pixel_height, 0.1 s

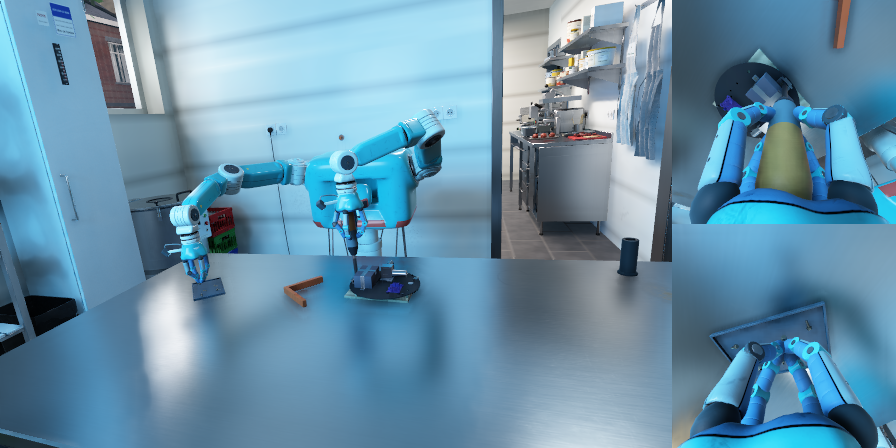R -490 447 1205, 5 100 -2, 66 -2 75, 0, tips 0 -5 123, 5 0 123, 0 6 123, -6 0 124. L 18 319 1120, 3 100 -2, -95 3 32, 27, tips 0 22 122, 20 0 122, 0 -18 122, -19 0 122. Base. Camera 483, -2 24 97, 100 9 0

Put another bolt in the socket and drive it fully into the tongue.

R203277036498491498500t500514492i480500486m500478485r523500485 L351234161500500500486t502468478i457504460m509535473r533505478 B500500500
